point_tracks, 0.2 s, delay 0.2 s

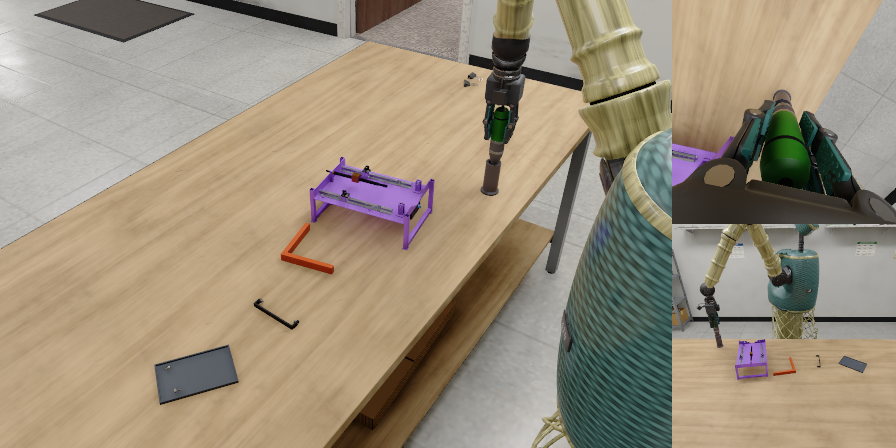R 409 -233 1546, 5 79 61, 88 25 -39, 35. Base. Camera 946, -3 -79 -61
0: (504.0, 85.7, 1.473)
1: (487.4, 128.0, 1.557)
2: (509.1, 132.2, 1.536)
base: (0.000, 0.000, 0.000)

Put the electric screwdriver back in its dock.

0: (503.1, 87.1, 1.475)
1: (493.2, 130.6, 1.552)
2: (501.3, 132.2, 1.544)
